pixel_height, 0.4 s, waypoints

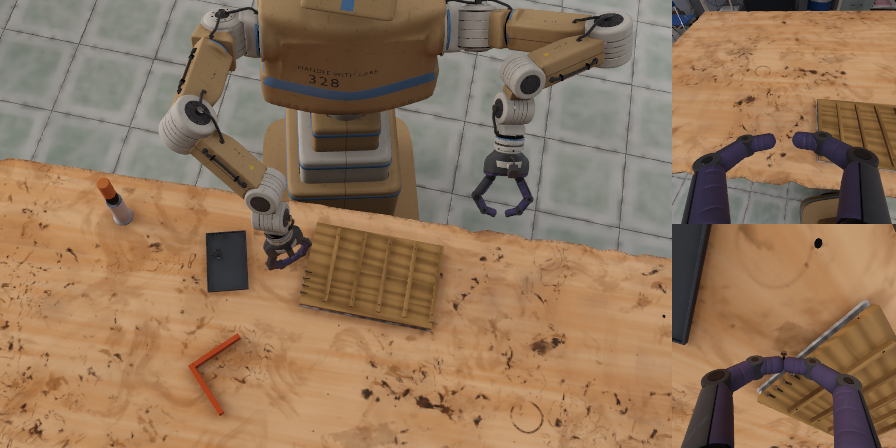R -63 1706 579, 17 98 -8, 85 -10 52, 0, tips 0 -7 130, 0 6 130. L 384 1510 614, -3 67 -74, -100 0 4, 17, tips 0 17 130, 0 -16 130. Base. Camera 1742, 2 93 37, 100 -2 0

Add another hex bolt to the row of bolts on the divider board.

R295260036496482500500t500502499i500497498 L499216233500500500501t500500500i500501500 B500500500
